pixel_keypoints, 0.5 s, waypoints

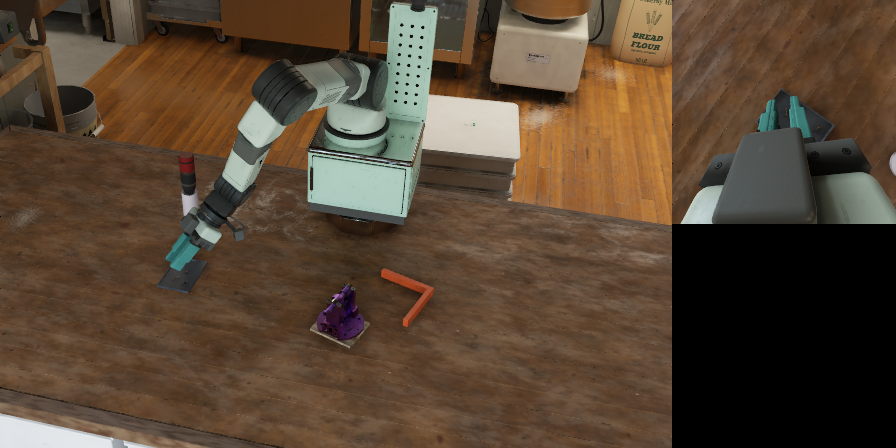R -369 85 1844, -63 76 14, -49 -53 69, 19. Camera 1228, 3 -80 -59

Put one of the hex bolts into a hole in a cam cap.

R370507508342571510337559507
